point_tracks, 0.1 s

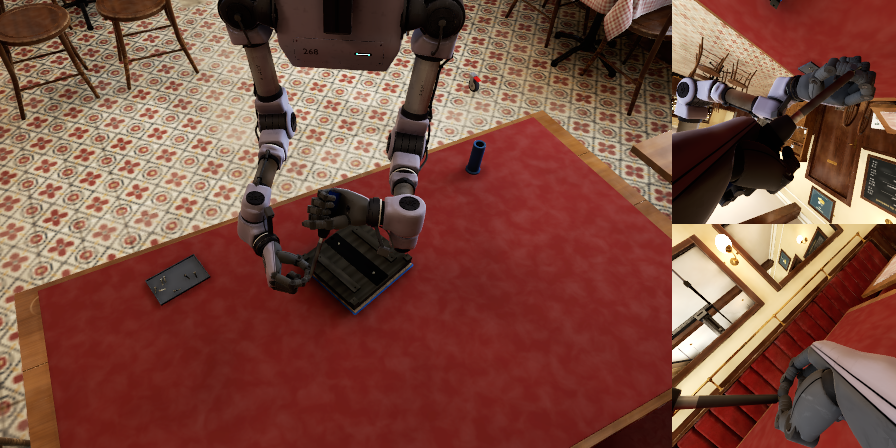R -57 128 1192, 94 32 -14, -34 69 -64, 0, tips 15 40 108, 21 49 109, 5 43 70, -11 40 63, -27 38 57. L -66 -16 1110, -83 6 -56, 56 22 -80, 0, tips 35 -63 104, 21 -38 68, 5 -37 68, -11 -32 64, -25 -30 61. Base. Camera 1205, 0 -64 -77
0: (261.5, 261.5, 1.210)
1: (311.5, 275.8, 1.199)
2: (308.3, 282.5, 1.186)
3: (0.015, 0.040, 0.108)
4: (0.021, 0.049, 0.109)
5: (0.005, 0.043, 0.070)
6: (-0.011, 0.040, 0.063)
7: (-0.027, 0.038, 0.057)
10: (349.7, 212.8, 1.177)
11: (306.1, 216.5, 1.102)
12: (301.2, 214.6, 1.118)
13: (0.035, -0.063, 0.104)
14: (0.021, -0.038, 0.068)
15: (0.005, -0.037, 0.068)
16: (-0.011, -0.032, 0.064)
17: (-0.025, -0.030, 0.061)
base: (0.000, 0.000, 0.000)

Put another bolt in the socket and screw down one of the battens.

0: (261.1, 261.5, 1.210)
1: (311.1, 275.8, 1.199)
2: (307.8, 282.5, 1.186)
3: (0.017, 0.044, 0.106)
4: (0.021, 0.046, 0.107)
5: (0.005, 0.043, 0.071)
6: (-0.011, 0.040, 0.064)
10: (349.7, 212.7, 1.177)
11: (306.0, 216.5, 1.102)
12: (301.2, 214.6, 1.118)
13: (0.035, -0.065, 0.102)
14: (0.021, -0.044, 0.057)
15: (0.006, -0.044, 0.055)
16: (-0.011, -0.040, 0.052)
17: (-0.027, -0.040, 0.048)
